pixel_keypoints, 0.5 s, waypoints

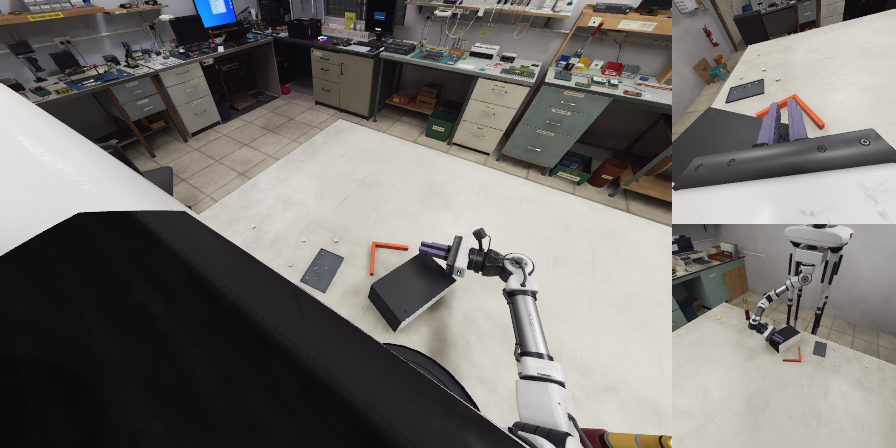R 268 71 697, -83 -19 53, 51 -66 55, 12. Base. Head 35 50. Camera 711, 0 -64 -77

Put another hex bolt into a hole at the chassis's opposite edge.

R557524477525542517529527524 E499500
